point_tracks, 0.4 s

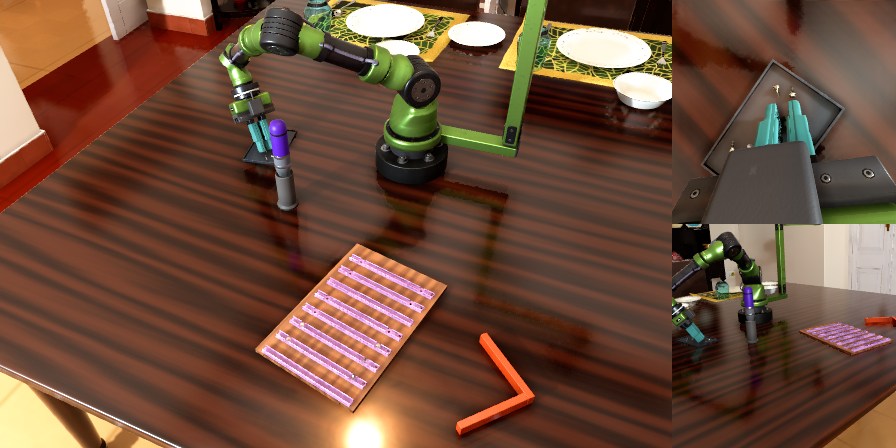R -175 -193 1403, 31 93 22, -86 37 -34, 11. Camera 819, -4 -74 -68
0: (247.7, 97.8, 1.376)
1: (269.9, 142.9, 1.409)
2: (258.4, 147.0, 1.398)

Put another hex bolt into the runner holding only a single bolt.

0: (247.9, 97.1, 1.371)
1: (269.3, 142.5, 1.410)
2: (257.8, 146.5, 1.400)
